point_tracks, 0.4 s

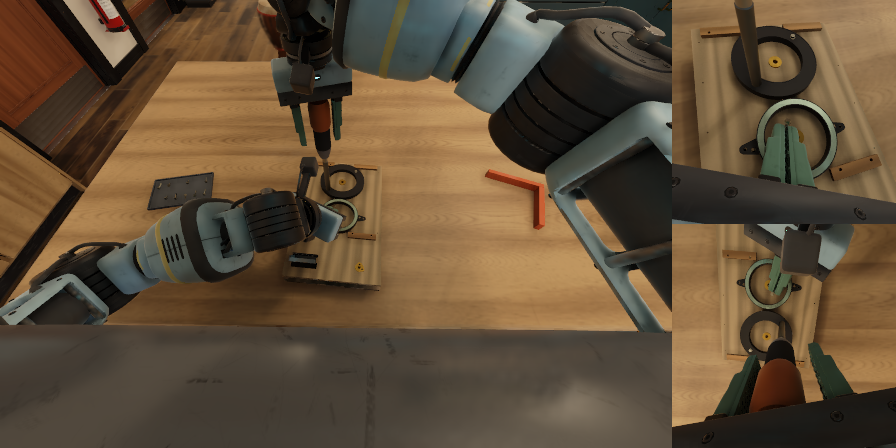R -30 -163 431, 5 56 82, -98 20 -7, 52. L -12 -25 513, 34 -11 93, 86 43 -27, 2. Base. Camera 475, 0 -51 -86
0: (309.3, 59.0, 0.332)
1: (338.0, 130.3, 0.433)
2: (299.3, 137.0, 0.428)
10: (304.1, 215.9, 0.401)
11: (334.0, 213.7, 0.510)
12: (325.4, 209.5, 0.516)
base: (0.000, 0.000, 0.000)

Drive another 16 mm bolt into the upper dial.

0: (307.8, 58.8, 0.333)
1: (335.2, 137.4, 0.423)
2: (300.2, 129.2, 0.442)
10: (304.6, 218.3, 0.413)
11: (332.2, 217.0, 0.524)
12: (324.5, 213.2, 0.529)
